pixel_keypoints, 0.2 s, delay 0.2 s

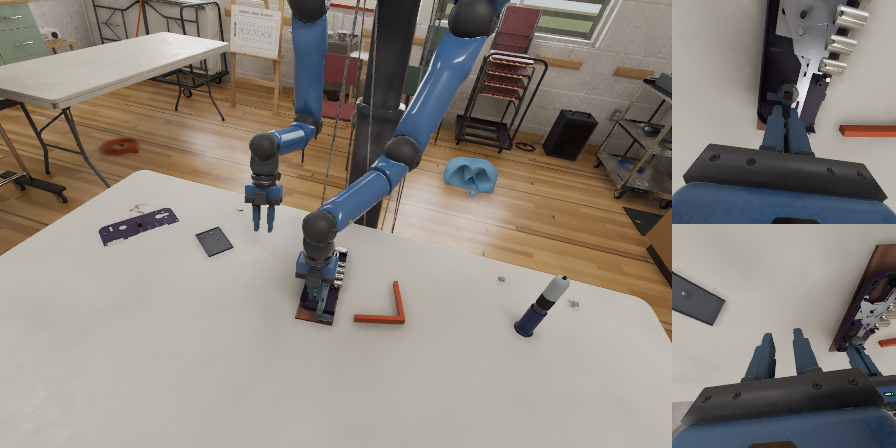R -206 8 923, -9 94 34, 100 9 2, 28. L -53 179 840, -8 76 64, 98 17 -8, 9. Base. Camera 724, 8 -77 -64

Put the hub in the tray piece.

R428441500418501500437503500 L482549509482601502475599502
